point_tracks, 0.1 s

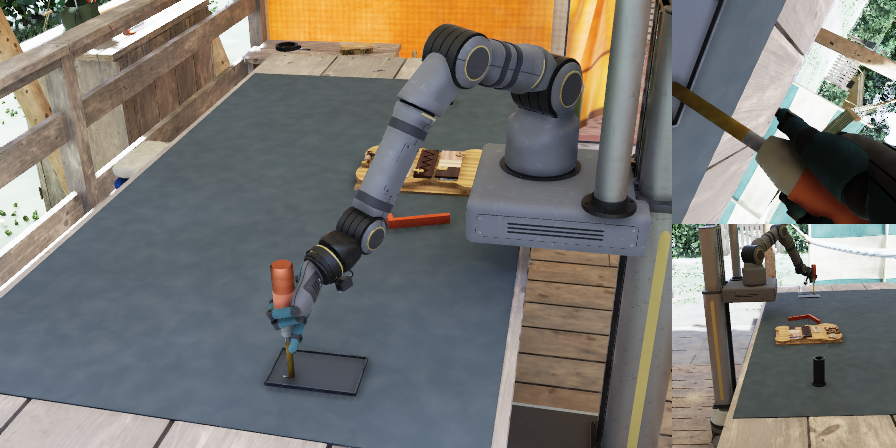R -118 147 1286, -91 39 15, 7 51 -86, 0, tips 58 79 65, 17 26 67, 4 21 56. Base. Camera 831, -4 -89 -46
0: (329.2, 289.6, 1.267)
1: (257.8, 315.4, 1.295)
2: (257.8, 323.4, 1.278)
3: (0.058, 0.079, 0.065)
4: (0.017, 0.026, 0.067)
5: (0.004, 0.021, 0.056)
base: (0.000, 0.000, 0.000)

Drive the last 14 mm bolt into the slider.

0: (323.5, 285.0, 1.281)
1: (252.2, 318.3, 1.287)
2: (254.7, 326.0, 1.271)
3: (0.054, 0.080, 0.068)
4: (0.018, 0.025, 0.060)
5: (0.005, 0.025, 0.051)
